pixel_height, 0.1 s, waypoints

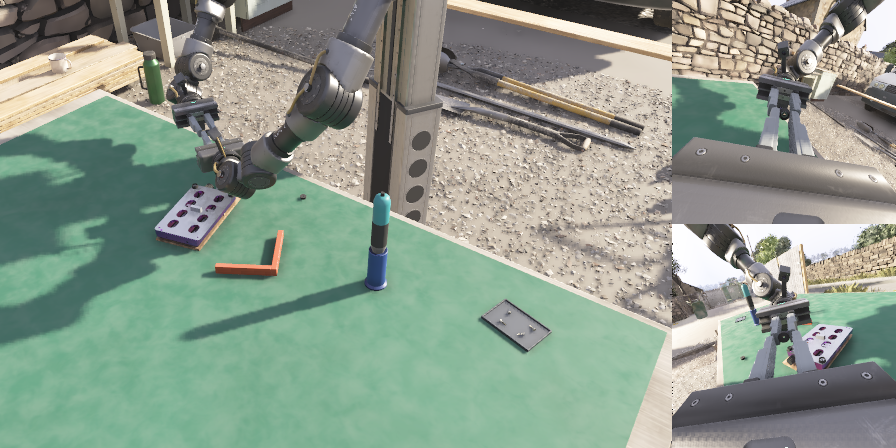R -307 789 1340, 43 0 -90, -90 0 -43, 24. L -294 789 1313, -43 0 90, 90 0 43, 14. Base. Camera 926, 1 63 78, 100 -2 0

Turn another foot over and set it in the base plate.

R200122137500501500500 L210137137500500500497 B500500499
